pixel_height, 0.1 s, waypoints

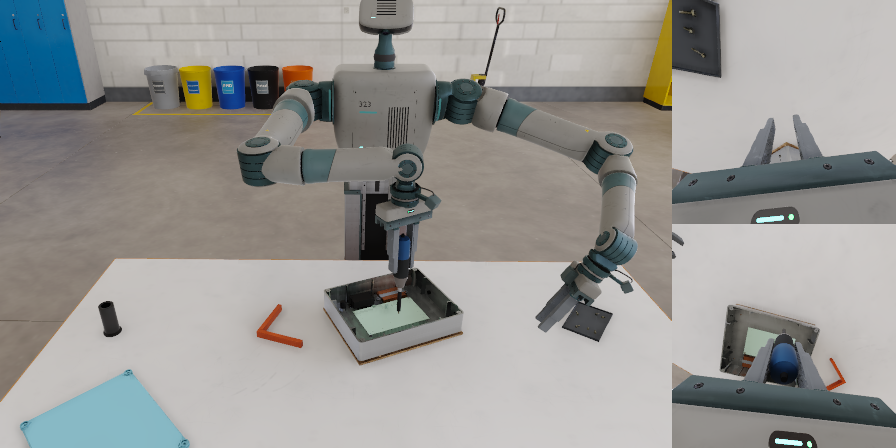R 153 643 1033, 0 100 -1, -88 0 -48, 37. L 528 819 1034, -50 87 1, -22 -11 -97, 34. Base. Camera 896, 0 46 89, 100 1 0

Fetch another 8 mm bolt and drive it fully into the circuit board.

R372264234501511500463 L575315066494514462500 B500500500
